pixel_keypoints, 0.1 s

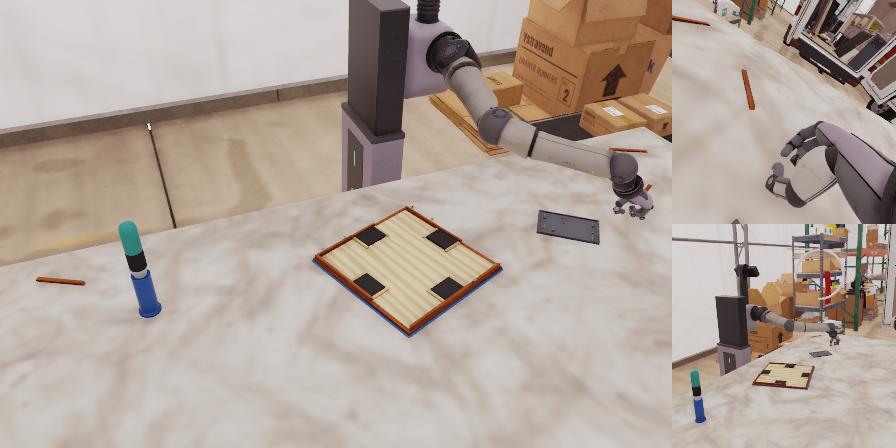R 729 -23 1474, -7 61 79, 100 7 3, 4, tips 15 27 91, 15 52 91, 6 37 62, -8 34 55. Base. Camera 914, 0 -79 -61

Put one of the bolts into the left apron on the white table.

R810438500t499500499i500500500m500500500r500500500 B446502498
